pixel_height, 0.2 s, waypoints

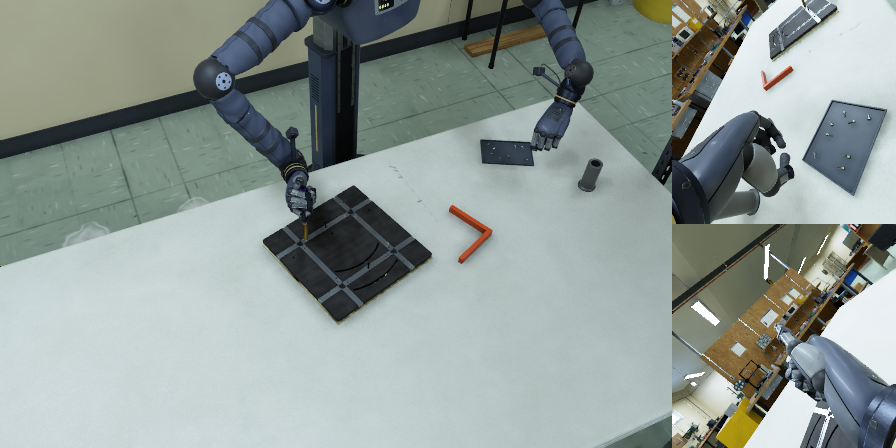R -29 1165 1045, 78 -15 -60, -62 -19 -76, 0, tips 66 95 80, 21 34 65, 5 30 59, -11 26 54, -28 40 71. L 568 1295 1366, 0 100 0, 61 0 79, 1, tips 18 -35 106, 19 -59 108, 7 -43 74, -10 -40 66, -22 -39 59. Base. Camera 1369, 0 77 64, 100 0 0

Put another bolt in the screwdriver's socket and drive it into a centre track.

R322201200500500500500t498501500i500500498m500502500r501501498l500500498 L538146073500500500499t500500500i500500500m500499500r500500500l500500500 B500500500
